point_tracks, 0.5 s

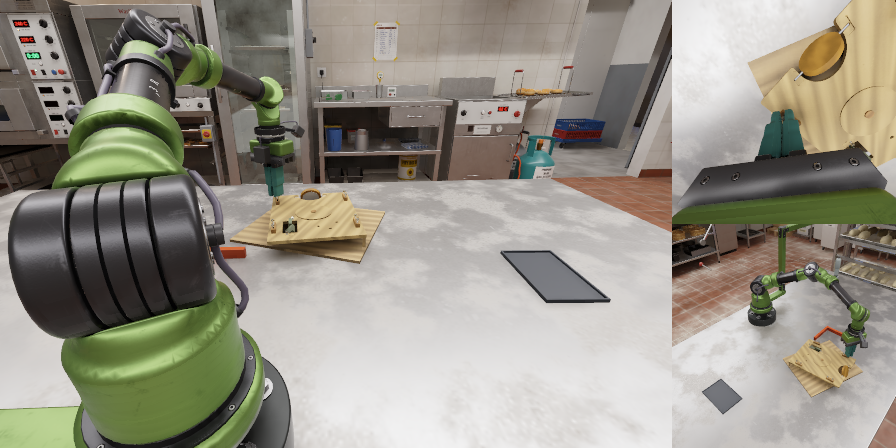R -149 -83 770, 1 91 42, 88 19 -44, 5. Camera 314, -1 -90 -43
0: (270.1, 140.1, 0.719)
1: (270.9, 188.8, 0.775)
2: (279.1, 190.3, 0.764)

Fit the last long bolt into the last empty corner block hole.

0: (270.4, 140.5, 0.720)
1: (269.5, 188.8, 0.779)
2: (281.2, 190.9, 0.763)
